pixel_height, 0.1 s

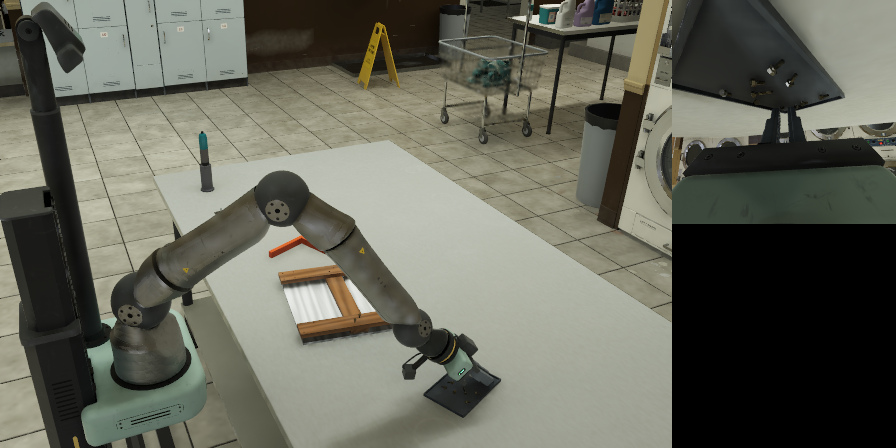R 314 897 1067, 73 67 16, -20 -1 98, 10. Base. Camera 919, 0 45 89, 100 0 0

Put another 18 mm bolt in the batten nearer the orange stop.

R484376020 B500500500
